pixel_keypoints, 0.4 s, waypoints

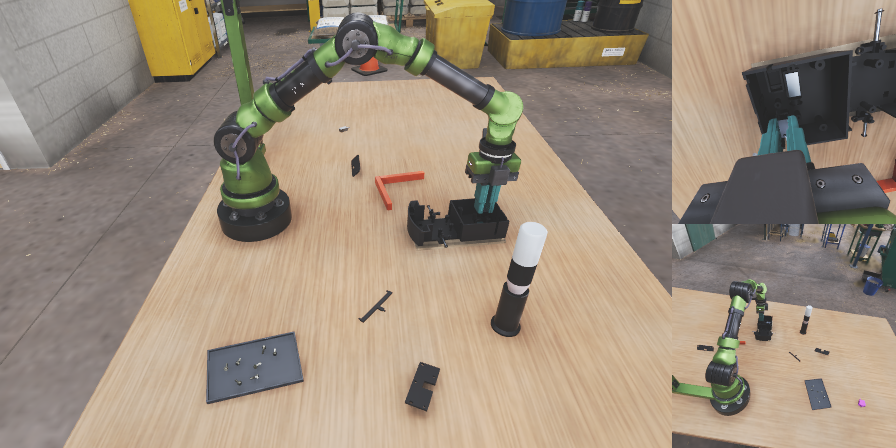R 328 -41 917, 3 81 59, -100 7 -4, 12. Camera 579, -5 -80 -60

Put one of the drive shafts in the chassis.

R657400501650472501642474501
